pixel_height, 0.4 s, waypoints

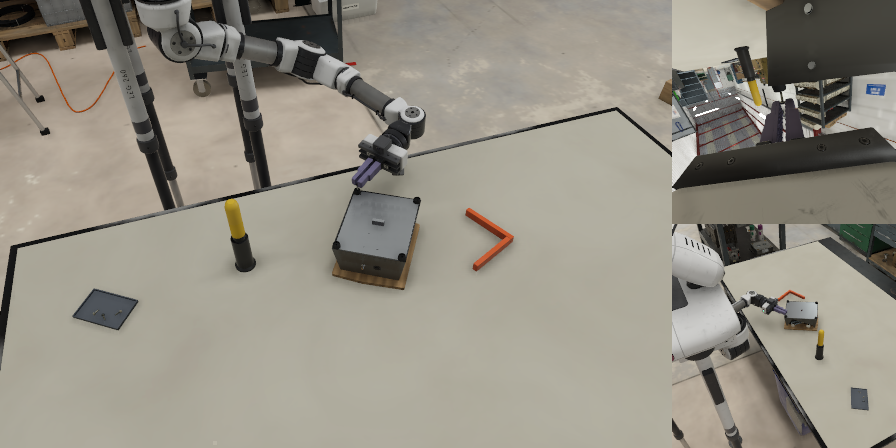R 23 831 949, -61 14 -78, 79 3 -61, 6. Base. Camera 954, -3 72 70, 100 4 0

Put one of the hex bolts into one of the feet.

R358179122500500500494 B500500500
